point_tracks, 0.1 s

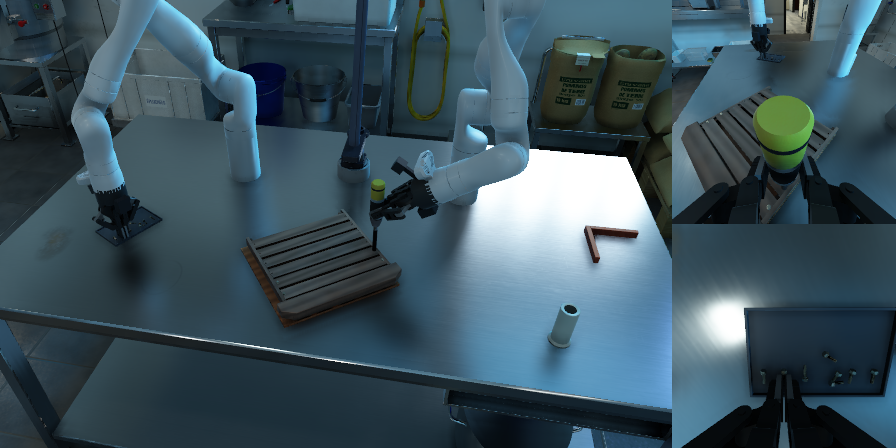R -563 14 1431, 0 79 61, 63 -47 61, 2. L 106 -37 1261, -77 30 57, 33 -58 75, 31. Camera 914, 0 -79 -61
0: (109.9, 190.8, 1.358)
1: (117.8, 230.4, 1.425)
2: (125.0, 226.4, 1.438)
10: (425.3, 190.2, 1.193)
11: (383.7, 201.2, 1.280)
12: (377.8, 213.5, 1.242)

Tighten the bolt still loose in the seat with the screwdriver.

0: (110.4, 191.7, 1.360)
1: (118.7, 231.1, 1.427)
2: (125.3, 227.4, 1.439)
10: (425.4, 189.7, 1.193)
11: (381.9, 204.2, 1.269)
12: (379.6, 209.1, 1.254)
